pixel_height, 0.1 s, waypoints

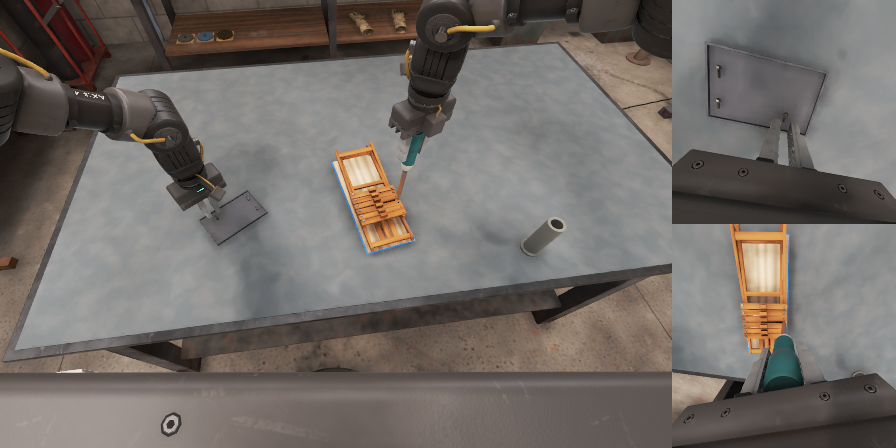R 156 473 475, -1 100 1, 86 0 51, 35. L -312 651 446, 0 100 0, -76 0 -66, 12. Base. Head 0 58. Camera 681, 0 85 53, 100 0 0

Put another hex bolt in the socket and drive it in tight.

R407149204500500500465 L213212020501499499500 B500500500 E498500
